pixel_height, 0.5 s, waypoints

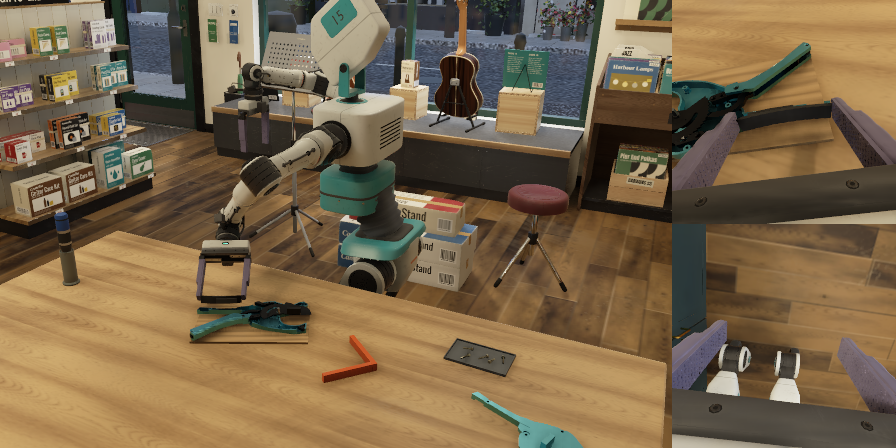R -287 619 2301, 0 100 0, 45 0 89, 128. L -295 823 1533, 2 49 -87, -100 2 -1, 106. Base. Camera 868, 0 37 93, 100 -1 0

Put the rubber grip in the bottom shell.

L219297039498500500490 B500500500
